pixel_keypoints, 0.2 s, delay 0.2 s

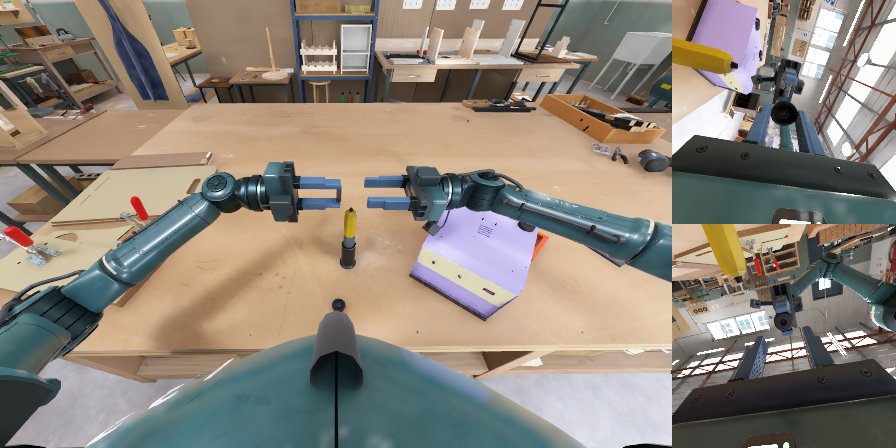R 69 -61 427, -100 0 0, 0 72 -69, 51. L -3 -57 427, 100 1 0, 1 -70 -72, 34. Base. Head 0 46. Camera 556, 0 -69 -72

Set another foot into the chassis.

R590452501 L435453500497438505497468495 B500500500 E500499
